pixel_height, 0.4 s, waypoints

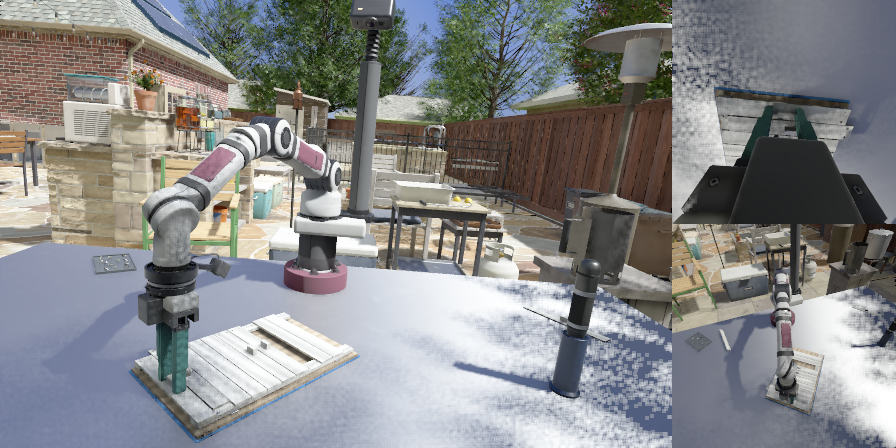R -213 365 548, 0 100 -1, -74 0 67, 32. Camera 396, 2 21 98, 100 -7 0

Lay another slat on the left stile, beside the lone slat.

R171373036500500500495
